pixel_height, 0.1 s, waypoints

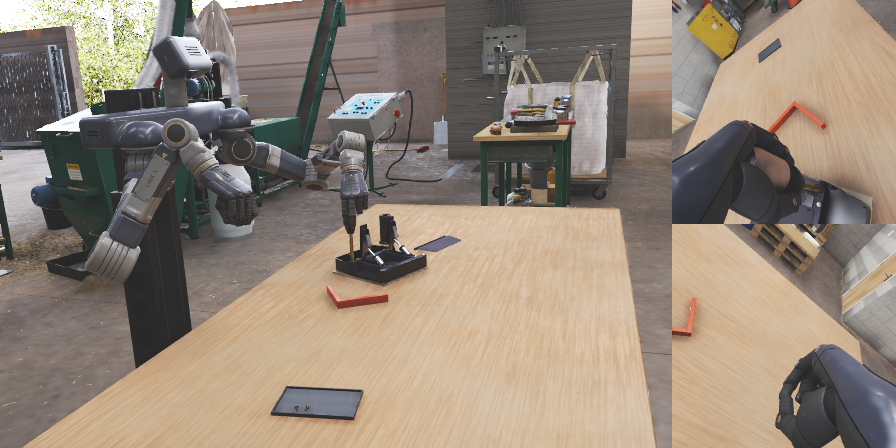R -233 325 1369, 0 100 1, 93 1 -37, 0, tips 16 44 106, 19 50 107, 6 43 71, -10 41 63, -21 39 58. L 13 421 1763, 1 100 2, 2 -2 100, 27, tips 14 -24 124, 23 -66 126, 6 -66 125, -10 -43 56, -22 -42 51. Base. Camera 580, -1 23 97, 100 6 0

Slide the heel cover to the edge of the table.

R238227256499499500500t502502499i500498499m500500500r500500499l500501499 L349223154499499500485t505461484i497522492m500518493r500500500l501502502 B500500500
